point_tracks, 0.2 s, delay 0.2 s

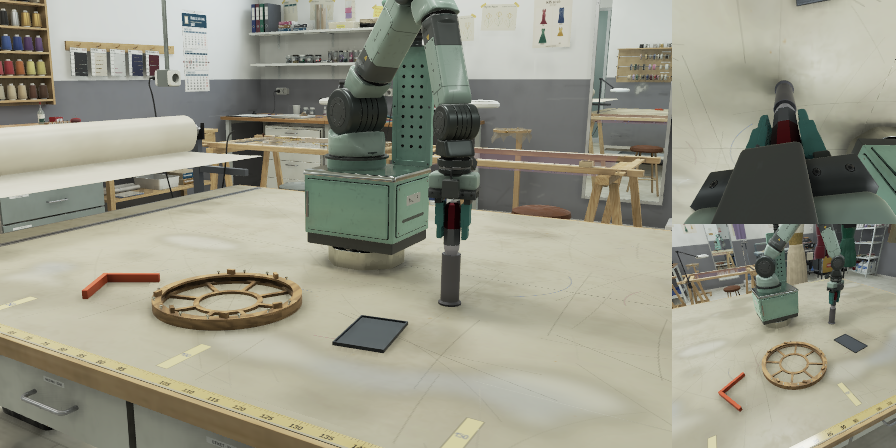R 239 17 1370, 1 98 22, -94 -7 34, 40. Camera 465, 0 -98 -22
0: (453.5, 173.0, 1.344)
1: (466.2, 232.3, 1.360)
2: (437.1, 230.1, 1.380)

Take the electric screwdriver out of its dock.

0: (453.4, 174.0, 1.345)
1: (456.4, 232.5, 1.368)
2: (446.7, 231.7, 1.374)
